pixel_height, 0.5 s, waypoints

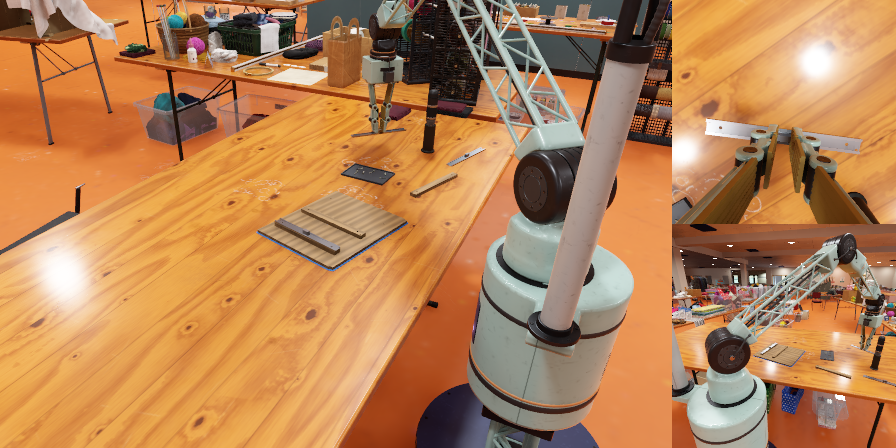R 161 656 1842, 0 100 1, 93 0 36, 17. Base. Camera 728, 0 50 87, 100 -1 0

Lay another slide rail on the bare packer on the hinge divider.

R369131112499537500483 B500500500
